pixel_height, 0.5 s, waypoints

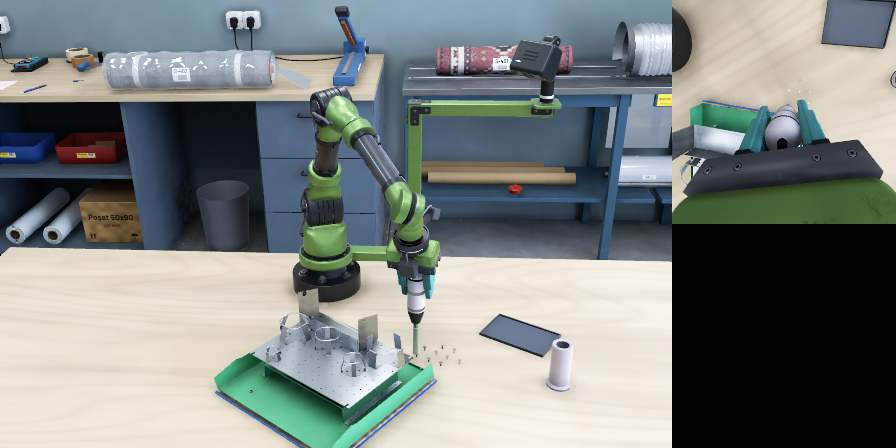R 136 737 1254, 12 95 30, 92 0 -39, 38. Camera 907, -2 42 91, 100 4 0

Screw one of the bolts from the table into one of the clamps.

R418285169500500500490
